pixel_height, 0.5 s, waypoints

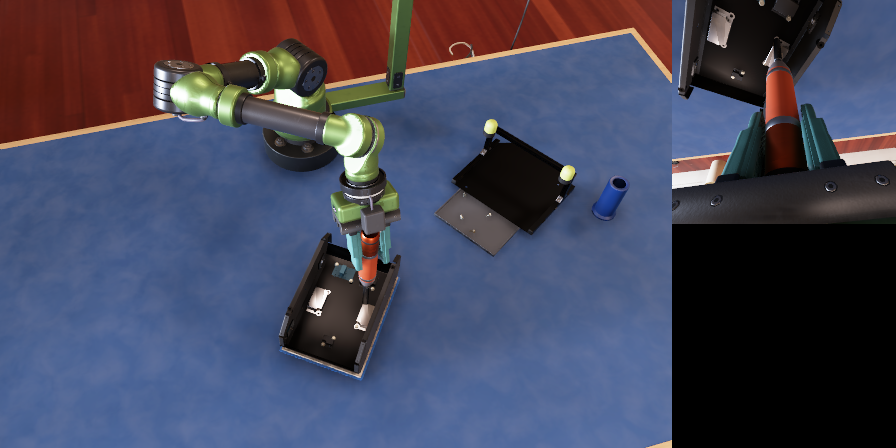R 55 896 560, 10 94 -33, 95 0 30, 35. Camera 1086, 0 82 57, 100 0 0

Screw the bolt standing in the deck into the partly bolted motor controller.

R370255191499500500465
